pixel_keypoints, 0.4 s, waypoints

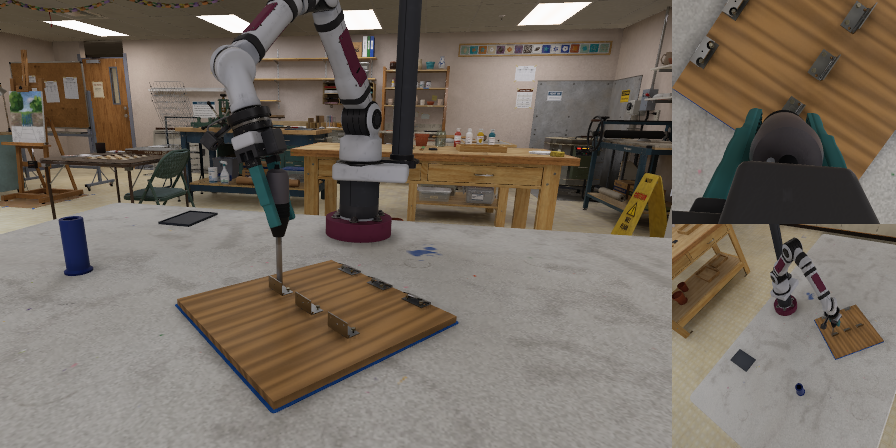R -89 -13 665, 29 95 13, -37 23 -90, 38. Camera 295, 2 -97 -26

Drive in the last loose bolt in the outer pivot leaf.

R426361471456467466442476477
